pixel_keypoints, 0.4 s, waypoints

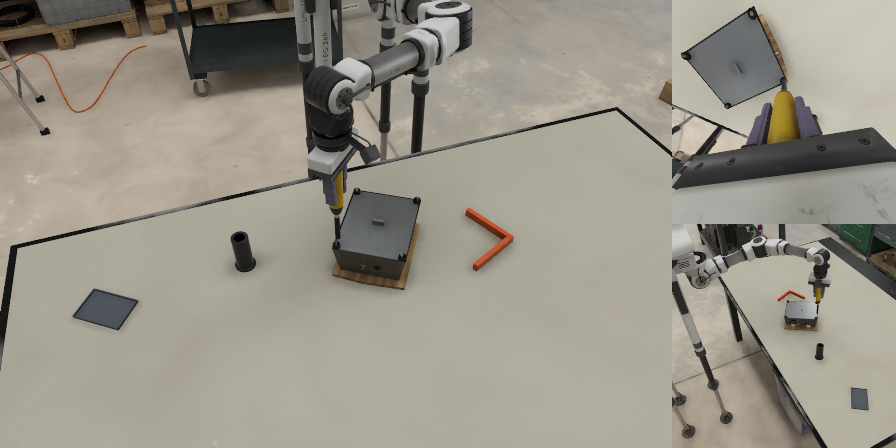R 0 -60 1039, 5 70 72, -46 65 -61, 30. Base. Camera 954, -4 -70 -72

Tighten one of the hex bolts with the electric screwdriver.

R493375506496439504496460507 B500500500
